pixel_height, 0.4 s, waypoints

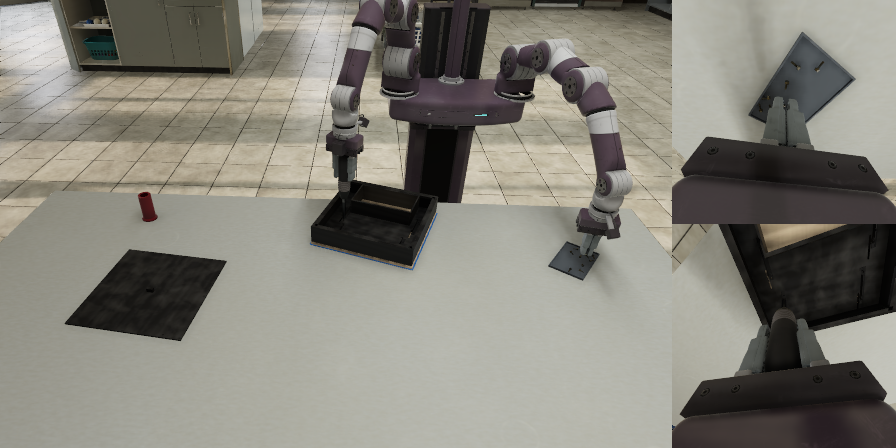R 25 671 1236, 0 100 -1, 88 0 -47, 35. L 704 824 1082, 3 100 9, -96 0 28, 6. Base. Camera 877, 0 56 83, 100 0 0

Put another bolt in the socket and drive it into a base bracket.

R344178187500500500490 L585251041500500500502 B500500500
